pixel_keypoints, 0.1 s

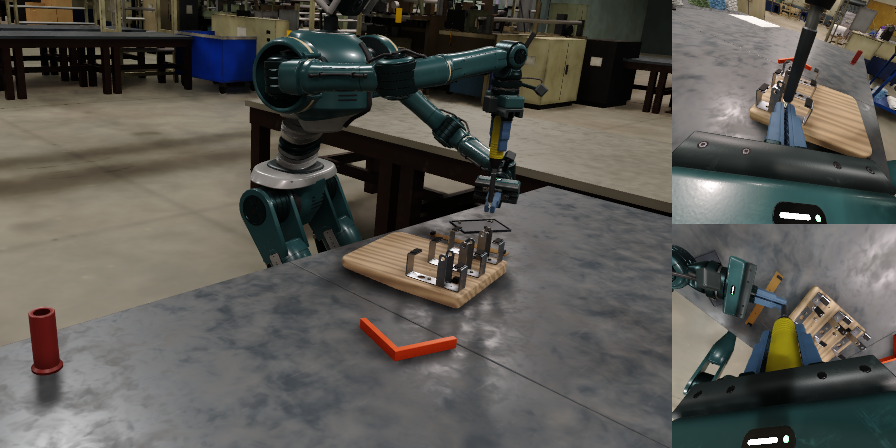R 388 -191 1543, -5 94 33, 23 33 -91, 33. L 384 -42 1605, -37 49 -79, -93 -17 33, 3. Base. Camera 1353, 5 -94 -33

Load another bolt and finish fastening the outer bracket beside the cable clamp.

R666306500658380490662383510 L660440500649472499655473501 B500500500
